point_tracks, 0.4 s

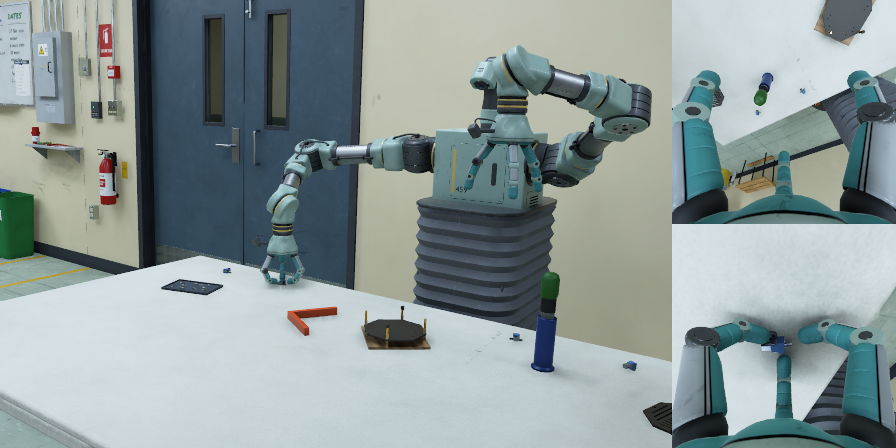R -161 176 1953, -2 98 18, 83 -9 56, 36, tips 0 -26 132, 22 13 132, -22 13 133. L 350 -76 1336, -3 98 18, -81 -13 57, 142, tips 0 82 147, 71 -41 147, -71 -41 147. Base. Camera 538, 3 -98 -18
0: (281.6, 242.6, 1.931)
1: (273.3, 282.8, 1.938)
2: (289.4, 280.3, 1.969)
3: (0.000, -0.026, 0.132)
4: (0.022, 0.013, 0.132)
5: (-0.022, 0.013, 0.133)
10: (509.7, 127.5, 1.314)
11: (468.6, 182.6, 1.382)
12: (544.4, 190.3, 1.290)
13: (0.000, 0.082, 0.147)
14: (0.071, -0.041, 0.147)
15: (-0.071, -0.041, 0.147)
base: (0.000, 0.000, 0.000)

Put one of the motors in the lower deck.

0: (281.6, 242.6, 1.931)
1: (274.7, 282.6, 1.940)
2: (288.0, 280.5, 1.966)
3: (0.000, -0.021, 0.132)
4: (0.018, 0.011, 0.132)
5: (-0.018, 0.011, 0.133)
10: (509.8, 127.5, 1.314)
11: (468.6, 182.6, 1.382)
12: (544.5, 190.3, 1.290)
